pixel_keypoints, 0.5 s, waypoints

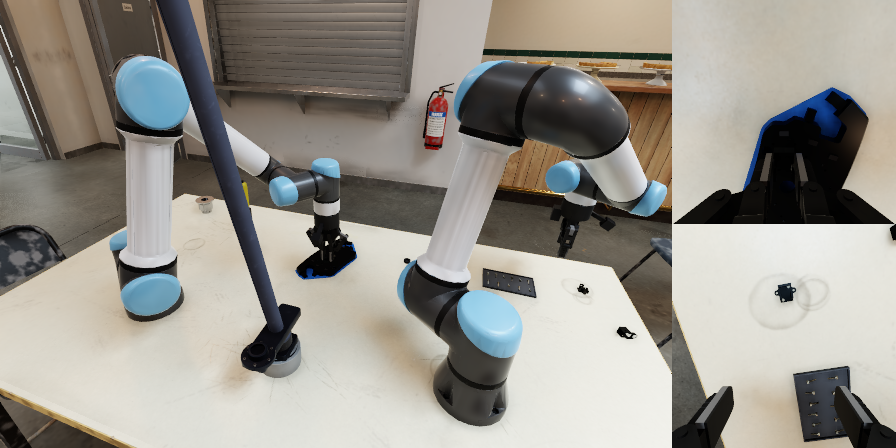R 665 66 1047, -2 88 48, -49 41 -77, 85. L -26 89 1106, 0 87 50, -94 -16 29, 18. Camera 682, 1 -88 -48

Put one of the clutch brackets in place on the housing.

R737478500 L491501512488550509494552513
